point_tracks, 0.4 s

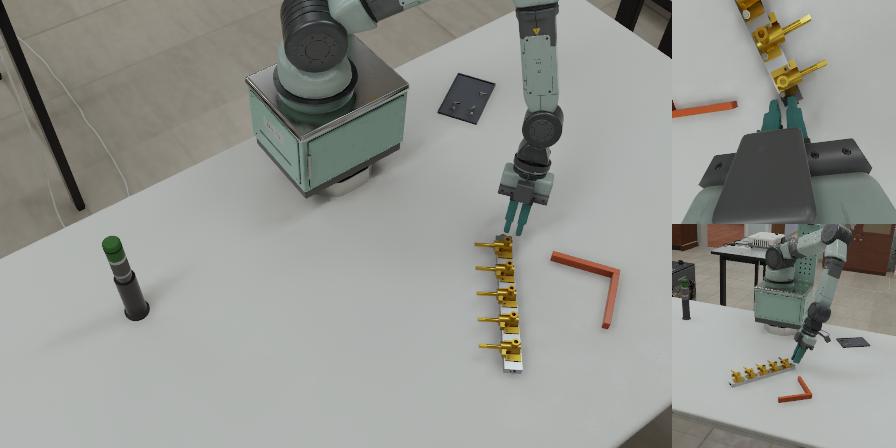R 354 5 1548, -12 85 52, -94 -26 21, 12. Camera 1276, 0 -61 -79
0: (528.1, 172.2, 1.486)
1: (521.2, 227.4, 1.544)
2: (505.0, 223.2, 1.551)

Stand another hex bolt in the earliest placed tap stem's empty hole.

0: (529.5, 167.0, 1.480)
1: (528.9, 224.4, 1.536)
2: (499.8, 216.7, 1.548)
